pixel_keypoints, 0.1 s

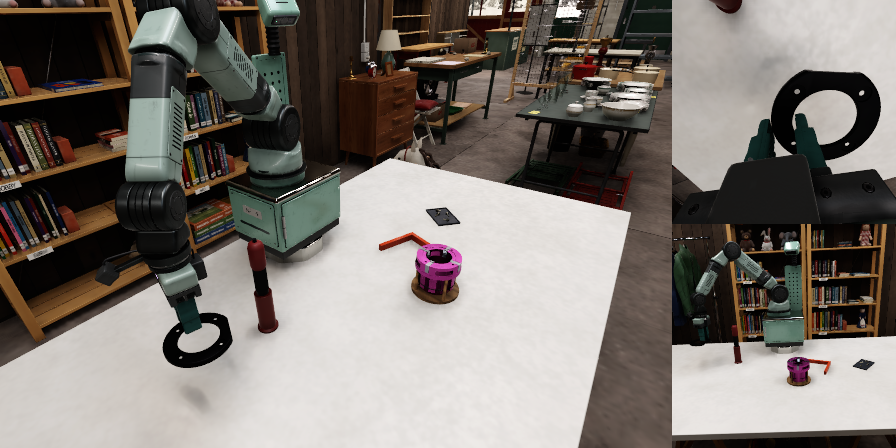R -259 166 644, 3 86 50, 60 39 -70, 26. Camera 628, -3 -87 -50

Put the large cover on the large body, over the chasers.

R370546499381626484386634514
